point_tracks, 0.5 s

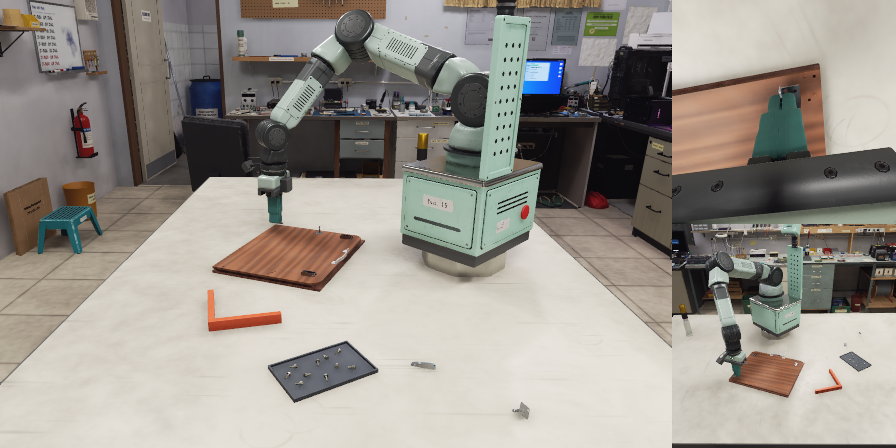R -162 -16 1373, 0 94 34, 35 -31 88, 0. Camera 487, 1 -94 -33
0: (272.9, 173.4, 1.333)
1: (272.9, 218.1, 1.364)
2: (276.3, 215.8, 1.382)

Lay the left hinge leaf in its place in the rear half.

0: (274.5, 174.0, 1.346)
1: (274.3, 218.2, 1.377)
2: (277.7, 216.0, 1.395)
